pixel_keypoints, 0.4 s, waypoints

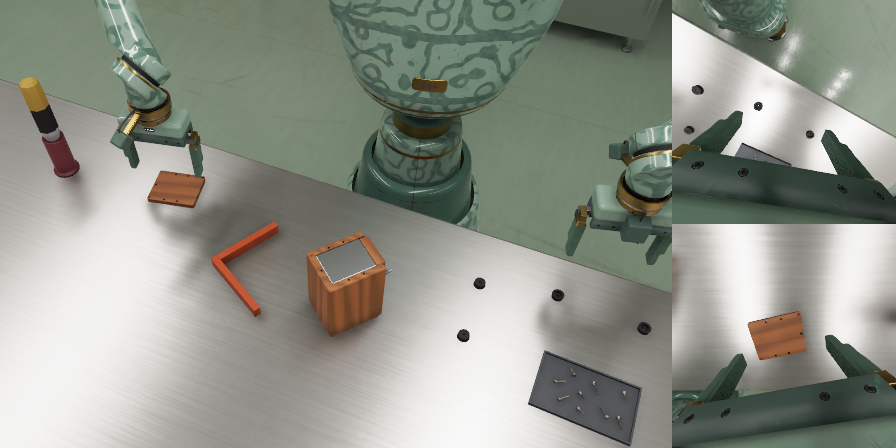R -307 -107 1202, -1 63 77, -98 -14 10, 110. L 422 41 1019, 0 63 78, 99 11 -9, 110. Base. Camera 933, 0 -63 -78

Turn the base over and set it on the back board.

R319345511366425510298411510 L796472511813554510727540510 B500500500
